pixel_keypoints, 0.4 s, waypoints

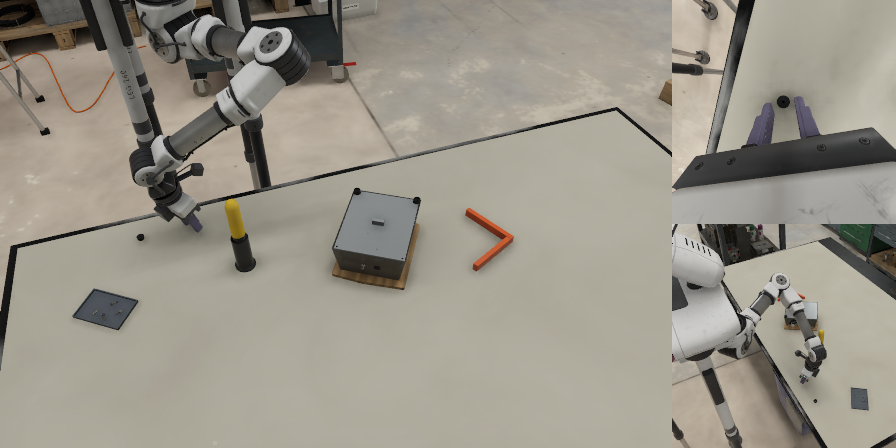R -350 -2 1319, 19 52 83, 79 42 -45, 30. Base. Camera 954, -4 -70 -72

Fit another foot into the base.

R335460504350495504364508504 B500500500
